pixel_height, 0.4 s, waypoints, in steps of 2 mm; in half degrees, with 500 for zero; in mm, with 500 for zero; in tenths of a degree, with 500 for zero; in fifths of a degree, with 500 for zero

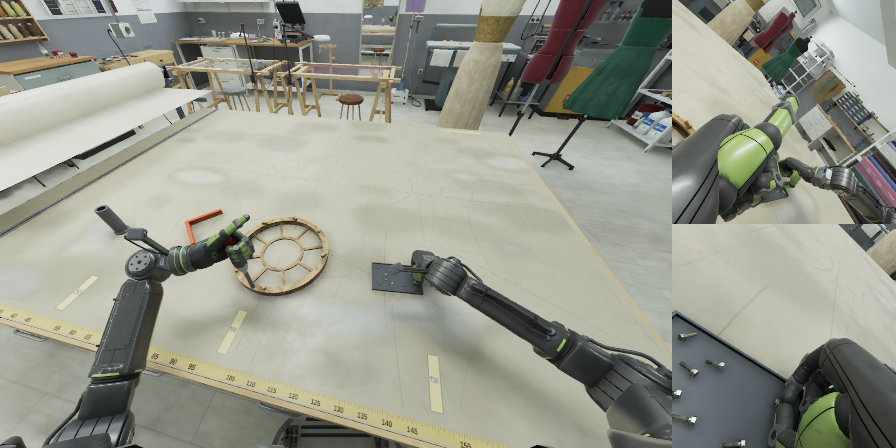R 241 608 381, 1 100 8, 16 -8 98, 0, tips 18 40 104, 19 54 105, 7 43 68, -10 40 61, -21 39 55. L -178 390 299, 93 2 -37, -37 5 -93, 0, tips 65 -95 79, 22 -34 66, 5 -32 67, -11 -31 67, -29 -45 76. Base. Head 0 45. Camera 1366, 0 71 71, 100 0 0

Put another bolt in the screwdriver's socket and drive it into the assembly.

R412274379499500500500t500500501i500500501m500500499r500502498l500501498 L253252488500500500500t499499500i500498494m500496493r500497494l500500498 B500500500
